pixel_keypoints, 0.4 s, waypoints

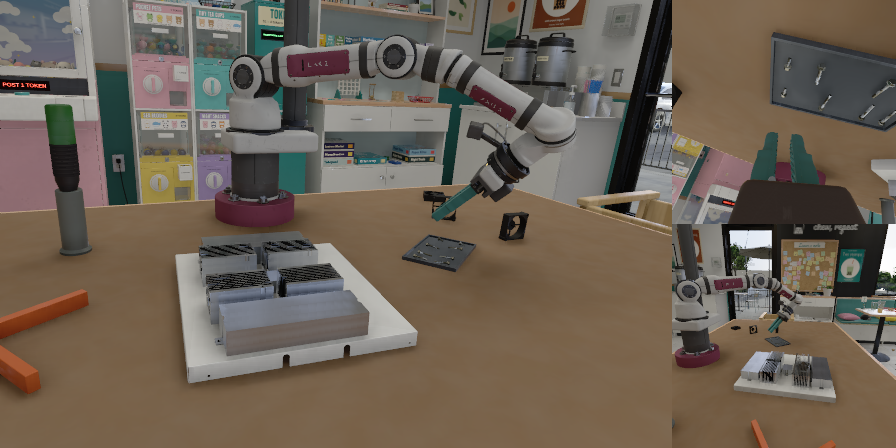R 200 -22 881, -60 52 61, -46 39 -79, 12. Camera 298, 5 -95 -30

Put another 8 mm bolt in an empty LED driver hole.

R656452523608498520603508520
